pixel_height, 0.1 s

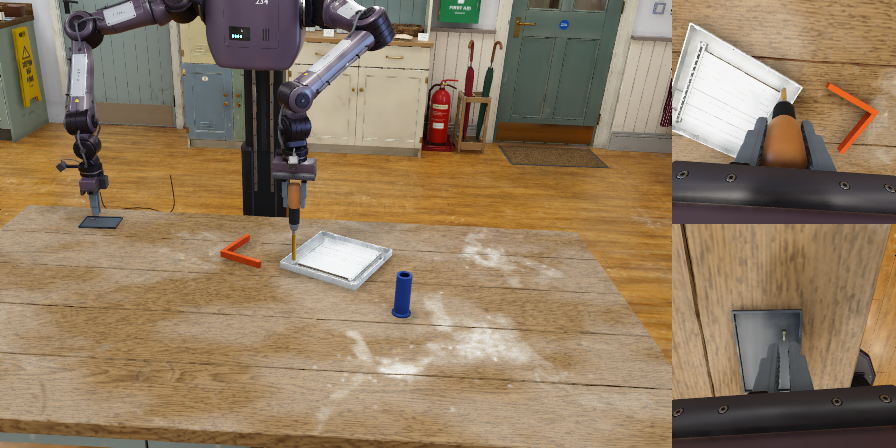R -722 825 1821, 0 100 1, -9 -1 100, 9. L -87 665 1560, 0 100 0, -100 0 7, 35. Base. Camera 862, 2 42 91, 100 -4 0

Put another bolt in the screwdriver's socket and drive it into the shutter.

R095209036500500500501 L293202195500500500490 B500500500
